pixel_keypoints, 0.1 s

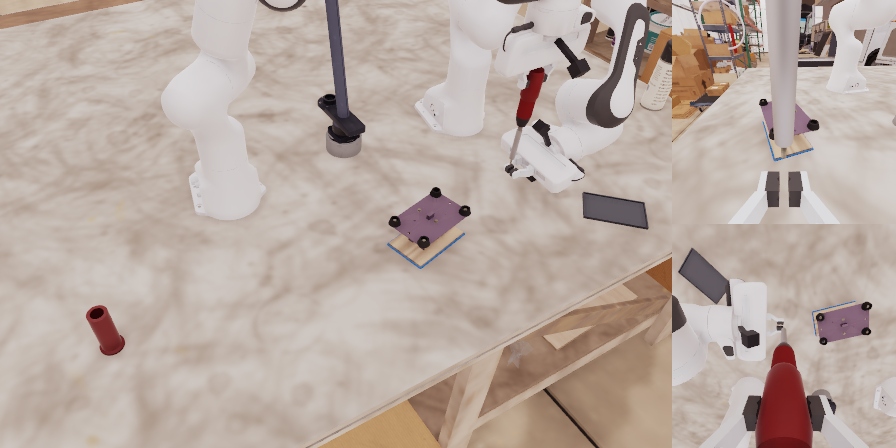R 394 -290 1109, 0 72 70, -88 34 -34, 37. L 407 -124 1279, -90 41 -17, -41 -64 65, 7. Camera 1705, 0 -72 -70

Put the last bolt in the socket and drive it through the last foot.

R702198503696280501677289504 L722387503674412505683424501
